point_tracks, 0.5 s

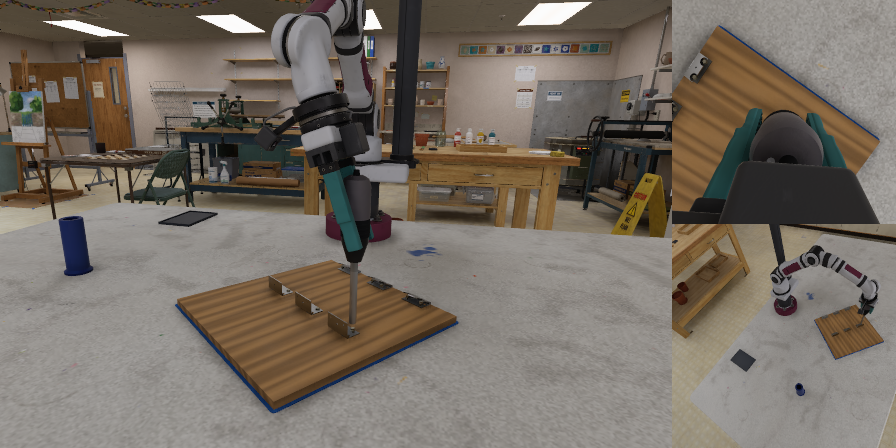R 29 15 518, 29 95 13, -37 23 -90, 38. Camera 295, 2 -97 -26
0: (330.6, 142.7, 0.503)
1: (365.1, 229.2, 0.544)
2: (350.5, 241.0, 0.492)

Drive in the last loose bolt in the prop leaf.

0: (330.8, 145.7, 0.503)
1: (364.1, 232.9, 0.540)
2: (352.1, 242.8, 0.497)
